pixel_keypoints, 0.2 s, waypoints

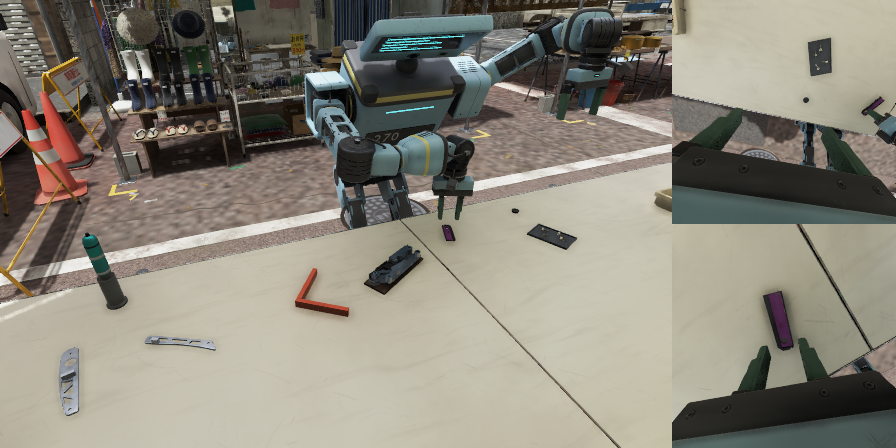R 347 -27 1173, 2 89 46, -99 -3 10, 40. L 698 -321 1103, 3 85 52, -95 19 -26, 110. Base. Camera 1413, -3 -85 -52

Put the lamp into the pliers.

R616432501621487501601486501 L752267500 B500500500
